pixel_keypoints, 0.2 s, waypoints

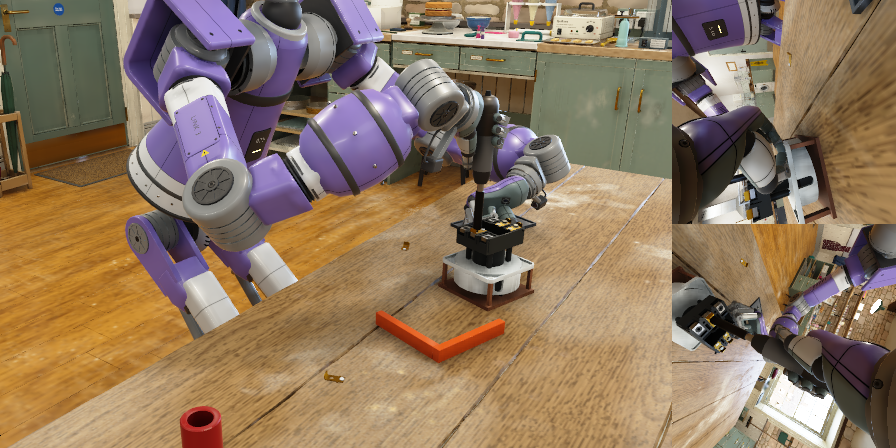R 269 -118 1004, 92 27 28, -22 -22 95, 0, tips 65 96 79, 21 36 80, 5 31 71, -11 30 66. L 254 42 1131, -13 80 -59, 99 6 -14, 0, tips 16 -41 105, 19 -50 107, 7 -45 63, -11 -43 56. Base. Camera 1254, 0 -93 -36

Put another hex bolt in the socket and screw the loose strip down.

R608348501681388501675385501t499500501i500500498m500501497r500502497 L648459503656542503641541504t503491495i502509494m500500500r500500500 B500500500
